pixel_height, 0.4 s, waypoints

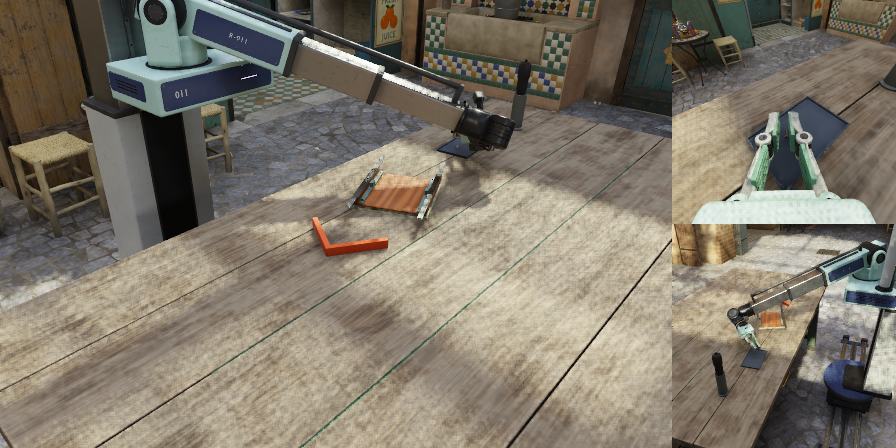R 352 556 1496, -19 35 92, 98 0 20, 11. Base. Camera 610, 0 50 87, 100 0 0

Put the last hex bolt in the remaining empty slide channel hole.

R458143019501500500500 B500500500
